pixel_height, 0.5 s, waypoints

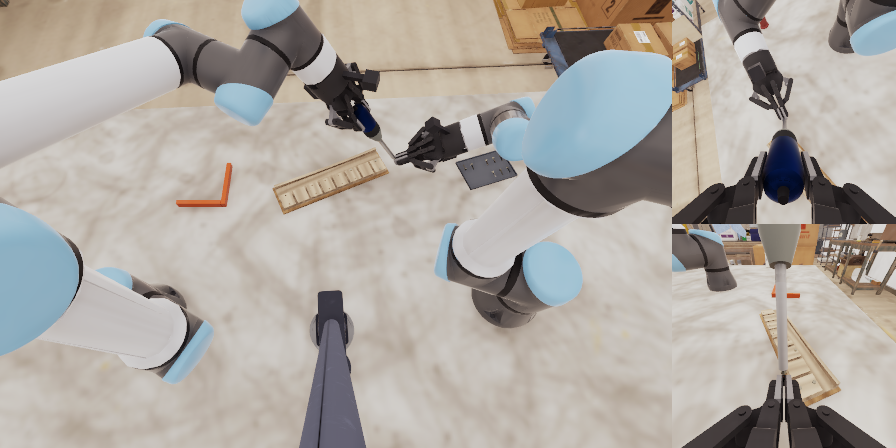R 173 730 513, -86 51 -5, -6 0 100, 2. L 47 559 502, 52 85 5, -29 24 -93, 36. Camera 841, 0 91 41, 100 0 0

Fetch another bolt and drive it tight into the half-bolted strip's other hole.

R403157111500500500499 L360115275500500500490
